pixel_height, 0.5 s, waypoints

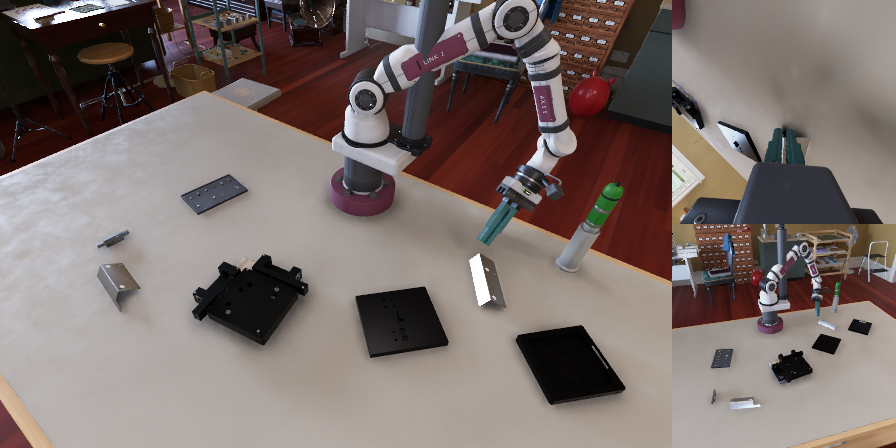R 342 609 607, -51 76 -39, 85 50 -13, 5. Camera 652, 1 68 73, 100 -1 0

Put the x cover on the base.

R483237041500493505503
